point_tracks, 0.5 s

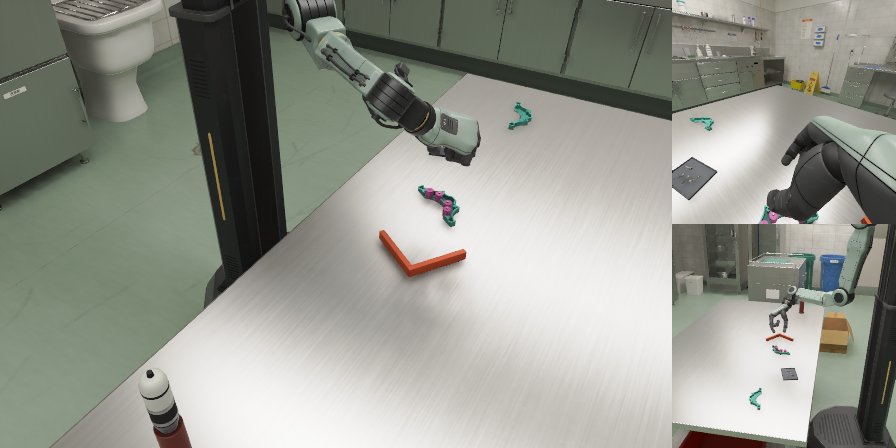R 246 -157 1204, 11 33 94, 99 8 -14, 26, tips 19 25 149, 19 87 150, 8 52 90, -13 49 80. Base. Camera 1542, -1 -78 -63
0: (455.2, 121.4, 1.092)
1: (439.2, 148.7, 1.208)
2: (461.0, 150.1, 1.201)
3: (0.019, 0.025, 0.149)
4: (0.019, 0.087, 0.150)
5: (0.008, 0.052, 0.090)
6: (-0.013, 0.049, 0.080)
base: (0.000, 0.000, 0.000)

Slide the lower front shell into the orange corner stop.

0: (456.9, 121.7, 1.094)
1: (450.6, 152.7, 1.206)
2: (471.4, 157.9, 1.188)
3: (0.019, 0.024, 0.148)
